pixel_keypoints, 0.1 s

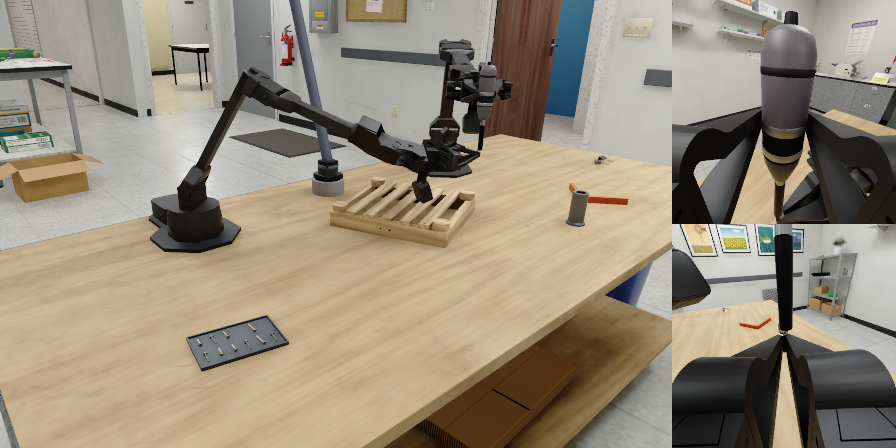R 323 -159 1201, 95 0 30, 28 35 -89, 1. L 332 -286 1145, -7 38 -92, -100 -3 6, 35. Camera 512, 0 -93 -37

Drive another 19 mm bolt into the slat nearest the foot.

R591394500636395497638397502 L638295500637306500659307500
